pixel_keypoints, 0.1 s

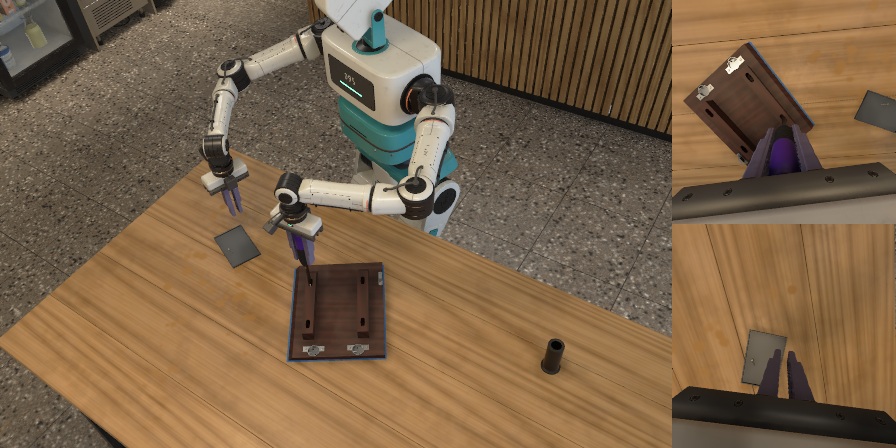R -309 -45 1964, 10 67 74, 82 -48 32, 13. L -86 88 1717, 10 67 74, -85 -33 42, 31. Base. Camera 1479, -10 -67 -74

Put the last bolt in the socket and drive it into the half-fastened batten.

R391435499395480499404472499 L461503501462543500474551502 B500500500
